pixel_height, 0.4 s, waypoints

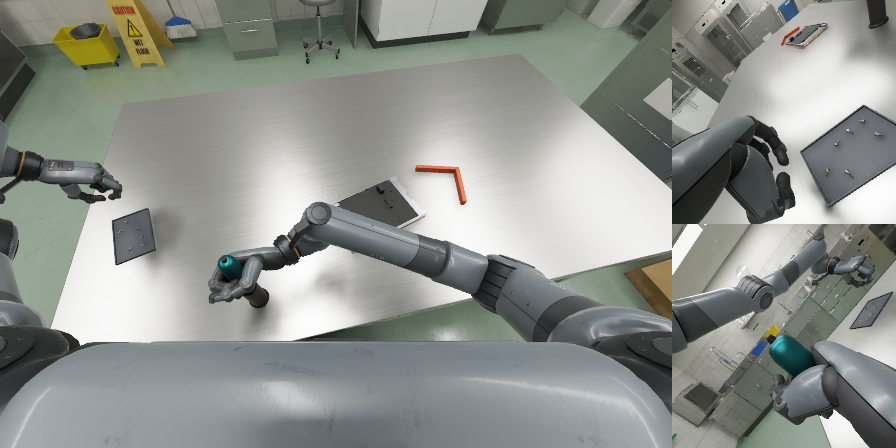R -196 442 94, -30 0 -96, -96 0 30, 0, tips 35 56 109, 24 39 73, 6 39 75, -13 36 72. L -601 545 394, 0 100 0, -89 0 -46, 0, tips 17 -34 107, 25 -59 109, 6 -44 75, -13 -40 67. Base. Head 0 60. Camera 612, 0 87 50, 100 0 0

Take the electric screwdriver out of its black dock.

R220305169501501499500t502505495i501505489m500500490r500501486 L108197067500500500499t500500500i500499500r500500500 B500500500 E499500
